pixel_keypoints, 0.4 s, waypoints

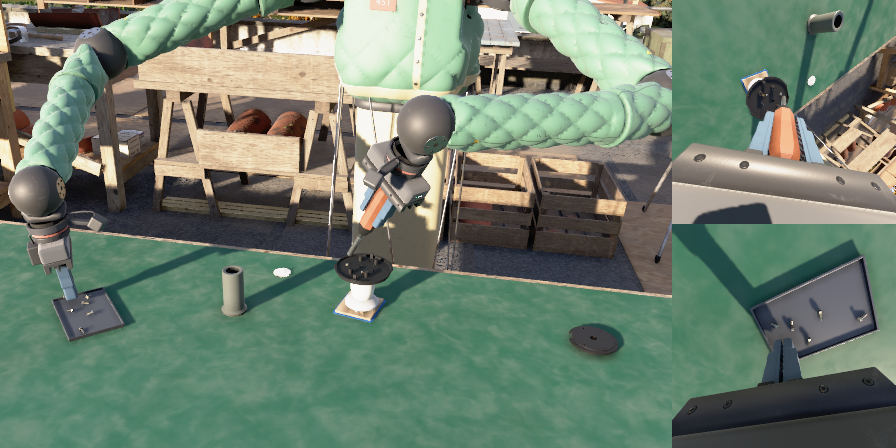R -499 127 1214, 9 88 46, 37 40 -84, 2. L 65 -20 1110, -33 61 72, -53 -75 39, 29. Base. Camera 668, 3 -91 -42

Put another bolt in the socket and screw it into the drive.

R261464505277556481280557486 L564410500534474495539487505
